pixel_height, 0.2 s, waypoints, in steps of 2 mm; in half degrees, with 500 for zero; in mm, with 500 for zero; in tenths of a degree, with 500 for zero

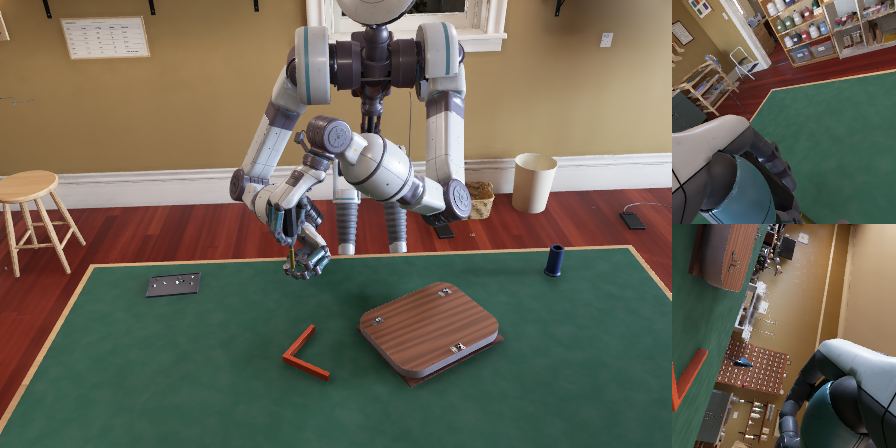R -130 865 1128, -53 18 -83, 79 -26 -56, 0, tips 24 52 133, 28 64 135, 9 55 82. L -129 734 1130, -2 100 1, 68 0 73, 22, tips 24 -37 153, 34 -79 154, 8 -80 154. Base. Camera 1795, -1 53 85, 100 3 0

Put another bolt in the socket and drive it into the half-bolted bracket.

R292275465500500500501t500502499i501496498m500500500 L289231531500500500485t501474491i498513496m500513494 B500500500
